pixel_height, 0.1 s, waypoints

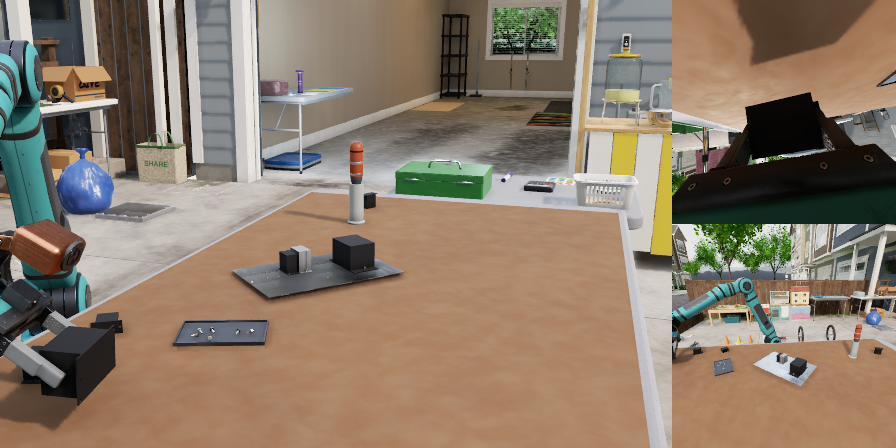R -339 390 835, 79 60 -10, 12 1 99, 77. Camera 475, 0 25 97, 100 0 0

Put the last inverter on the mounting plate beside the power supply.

R151308102503484540490
